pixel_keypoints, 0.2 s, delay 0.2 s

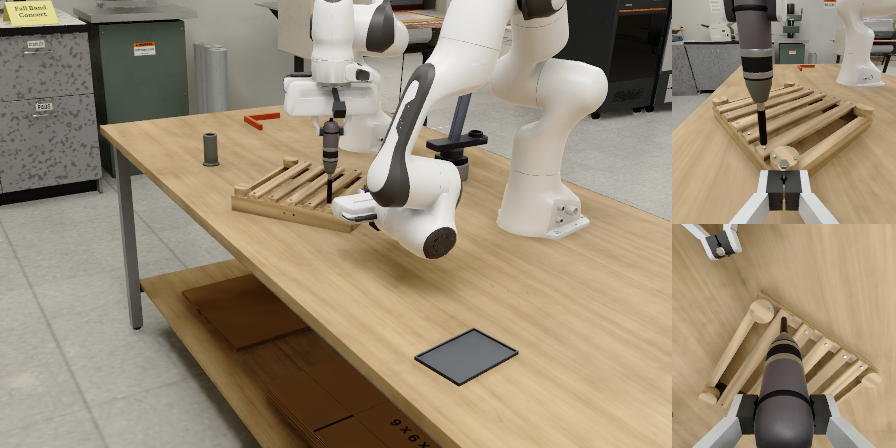R -11 -204 1603, -2 93 37, -99 4 -17, 35. L 65 -64 1562, -44 -35 83, 90 -15 41, 2. Camera 658, 3 -92 -38

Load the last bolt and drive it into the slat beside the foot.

R495273499498355497490355501 L558482500533452499526454501
